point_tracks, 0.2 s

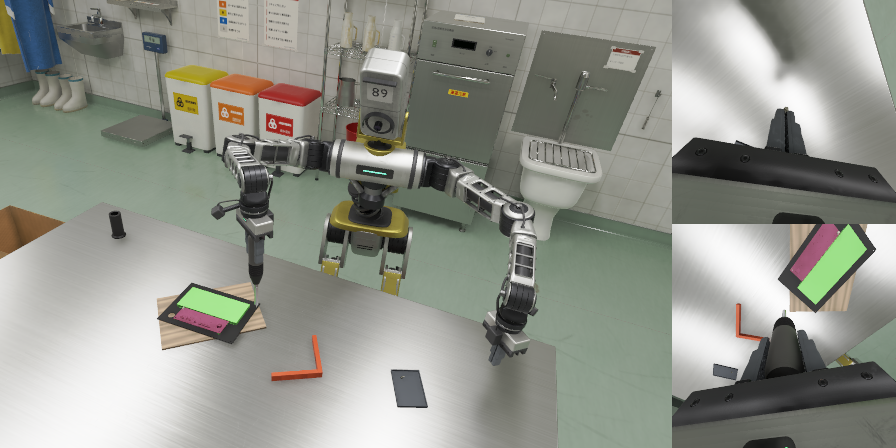R -204 73 1154, -8 84 53, -55 -48 68, 38. L 405 344 1170, -8 84 54, 34 53 -78, 2. Base. Camera 986, 9 -84 -53
0: (253.2, 211.4, 1.090)
1: (258.8, 258.4, 1.134)
2: (248.8, 246.3, 1.173)
10: (507.5, 324.2, 1.105)
11: (496.7, 361.4, 1.162)
12: (491.5, 354.9, 1.179)
base: (0.000, 0.000, 0.000)

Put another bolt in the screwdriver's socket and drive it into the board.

0: (234.5, 219.4, 1.094)
1: (240.0, 264.9, 1.142)
2: (232.2, 254.7, 1.174)
10: (507.5, 324.0, 1.105)
11: (496.7, 361.1, 1.162)
12: (491.7, 354.8, 1.178)
